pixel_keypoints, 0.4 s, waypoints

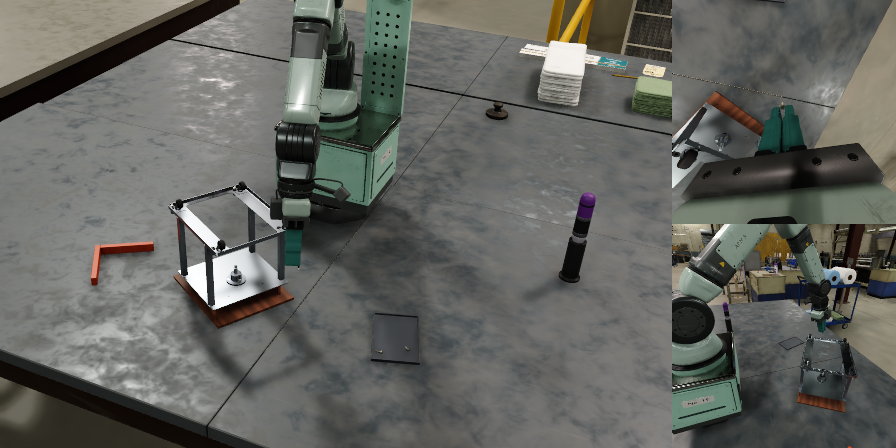R -83 65 1475, -6 96 26, 12 26 -96, 6. Camera 1026, 4 -85 -53

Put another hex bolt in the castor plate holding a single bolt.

R418415486420500496415506501
